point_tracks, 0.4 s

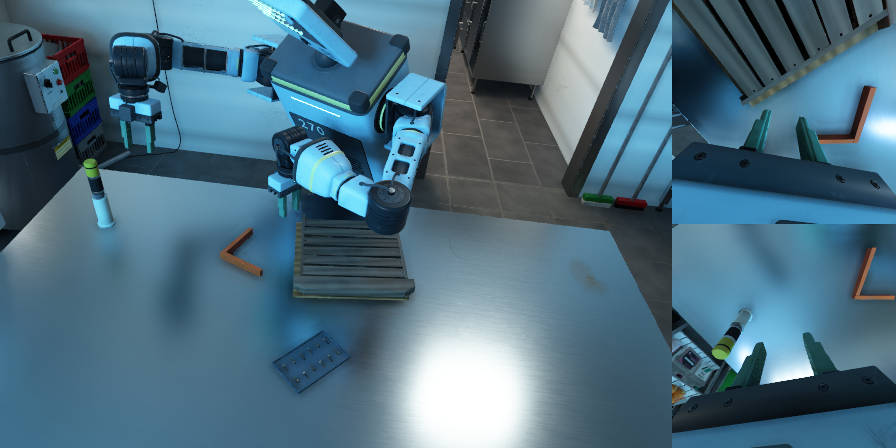R -498 -200 1260, -10 85 51, 96 22 -16, 52. L -129 -41 1365, -7 78 63, -68 42 -60, 36. Base. Camera 937, 7 -78 -63
0: (133.8, 97.7, 1.198)
1: (126.0, 141.4, 1.266)
2: (151.6, 146.9, 1.254)
10: (288.9, 171.3, 1.290)
11: (280.6, 212.2, 1.348)
12: (295.7, 203.9, 1.382)
base: (0.000, 0.000, 0.000)

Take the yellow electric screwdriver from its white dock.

0: (131.7, 97.7, 1.198)
1: (122.7, 140.9, 1.267)
2: (150.8, 147.2, 1.253)
10: (289.0, 171.2, 1.290)
11: (280.6, 212.1, 1.348)
12: (295.7, 203.9, 1.382)
base: (0.000, 0.000, 0.001)
